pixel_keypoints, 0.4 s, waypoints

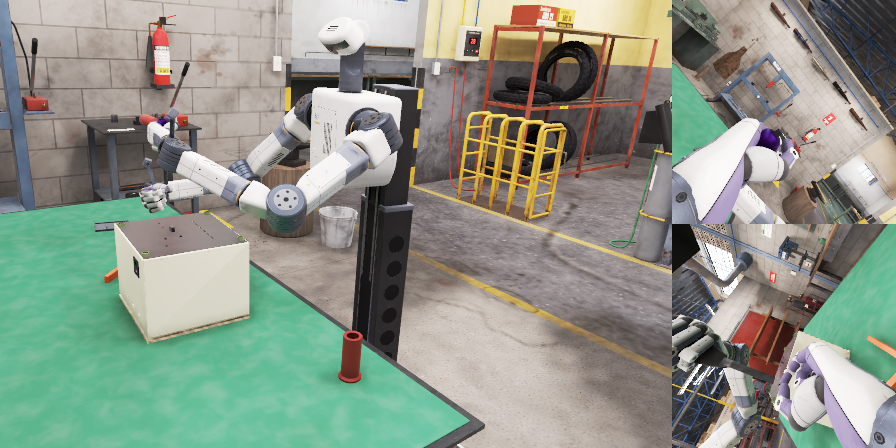R -479 -96 1538, 81 -8 -58, -53 32 -79, 0, tips 17 40 106, 19 52 109, 7 43 68, -10 41 61, -21 40 55. L -462 -284 1543, 24 -39 89, 96 23 -16, 0, tips 36 -63 103, 20 -37 69, 5 -36 69, -9 -32 64, -21 -30 62. Base. Camera 655, 5 -94 -32

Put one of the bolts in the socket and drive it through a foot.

R308455501t501502499i501497498m500500500r500500500l500500501 L317366499343352499336350499t498498499i502492490m500490488r498489487l499490485 B500500500
